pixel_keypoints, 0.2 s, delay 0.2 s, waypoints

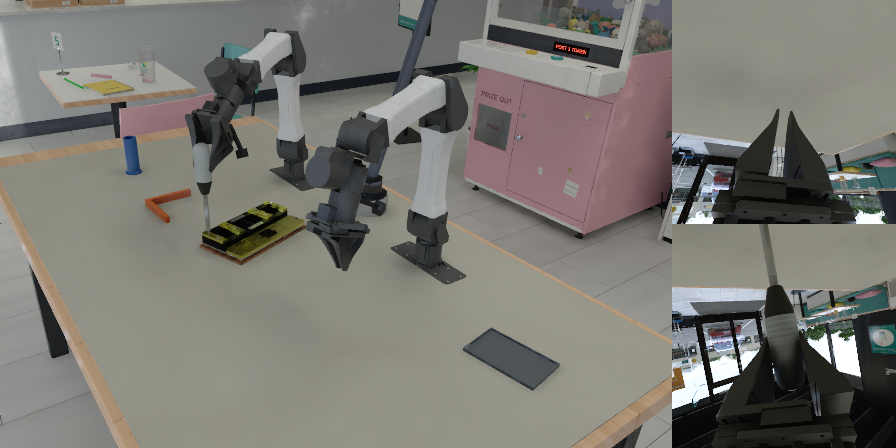R -297 -131 1360, -32 81 -49, 93 18 -30, 37. L 14 77 1165, -25 95 16, 70 29 -65, 13. Camera 723, 3 -89 -45

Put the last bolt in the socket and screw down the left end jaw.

R390355500360411499377416501 L522469500511561502501555499
